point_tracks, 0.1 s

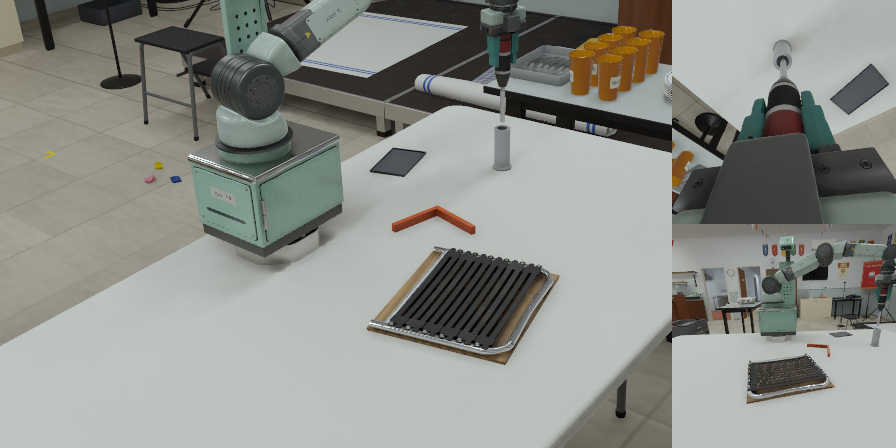R 394 -390 2184, 8 88 47, -92 25 -31, 37. Camera 1006, -8 -88 -47
0: (502.2, 8.1, 2.128)
1: (512.1, 56.0, 2.193)
2: (491.3, 60.6, 2.175)

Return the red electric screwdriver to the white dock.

0: (501.8, 10.7, 2.131)
1: (505.0, 59.9, 2.190)
2: (497.6, 61.6, 2.184)
